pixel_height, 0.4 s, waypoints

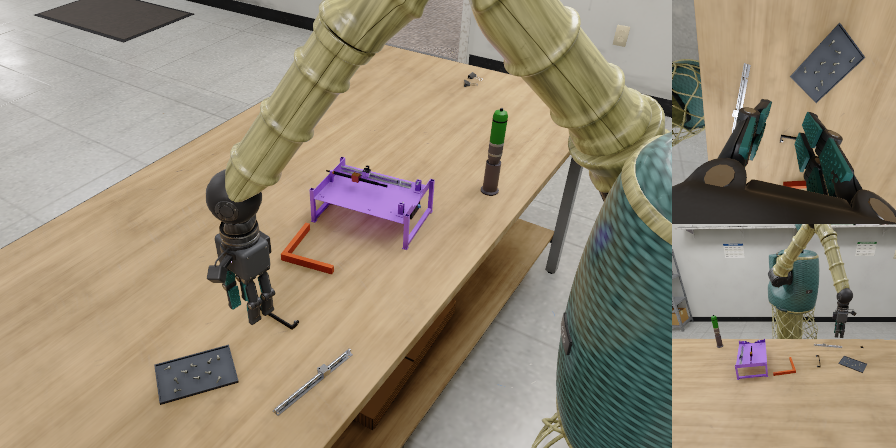R -175 774 789, 0 100 0, -71 0 70, 43. Base. Camera 946, -2 61 79, 100 3 0

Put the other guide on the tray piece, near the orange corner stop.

R276336105500501500495 B500500500
